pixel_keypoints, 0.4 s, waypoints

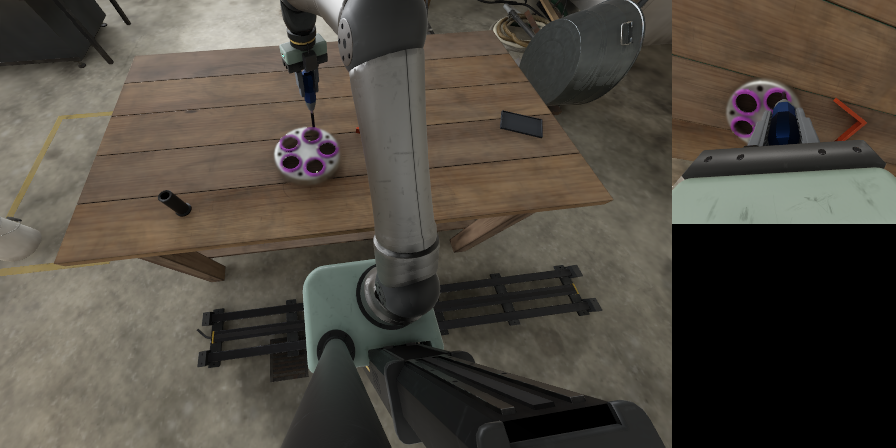R -81 -400 664, 1 40 92, 89 -42 18, 33. Base. Camera 631, 0 -40 -91

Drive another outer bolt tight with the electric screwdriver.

R466229501466301502479294499 B500500500
